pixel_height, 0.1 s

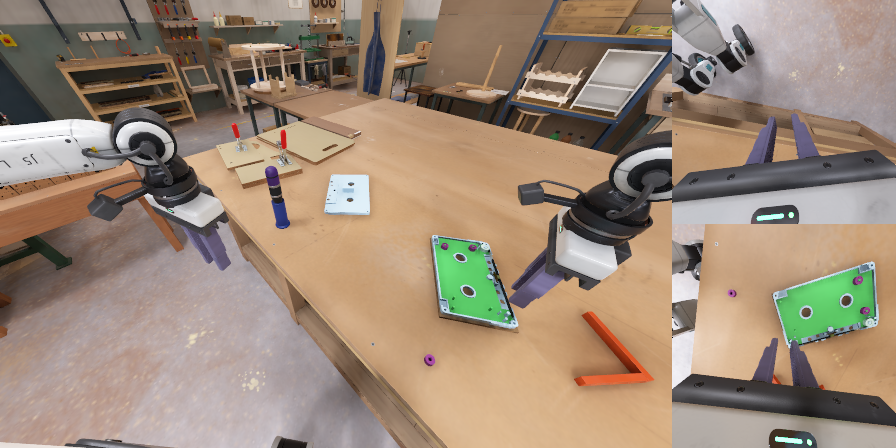R 341 375 215, 0 100 0, 61 0 80, 23. L -251 377 294, 0 100 0, -89 0 45, 29. Base. Camera 514, 0 68 73, 100 0 0

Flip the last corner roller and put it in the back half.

B500500499
